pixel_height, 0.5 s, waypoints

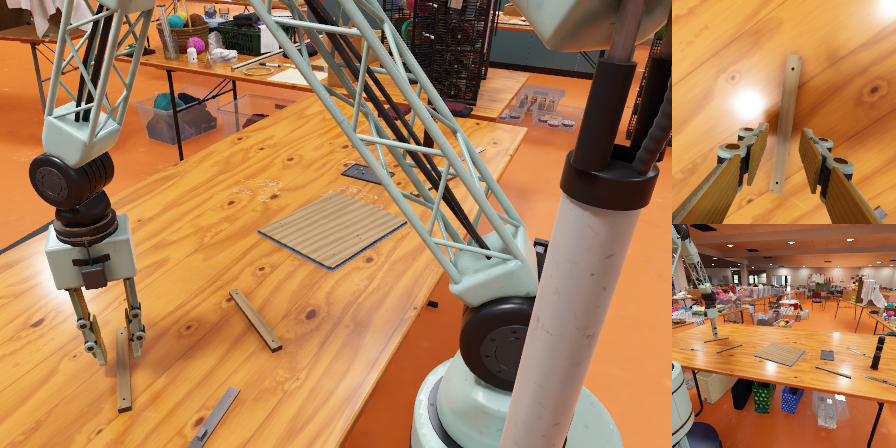R -381 669 716, 0 100 0, 94 0 34, 43. Base. Camera 728, 0 50 87, 100 -1 0

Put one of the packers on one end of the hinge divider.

R120358024500499501494
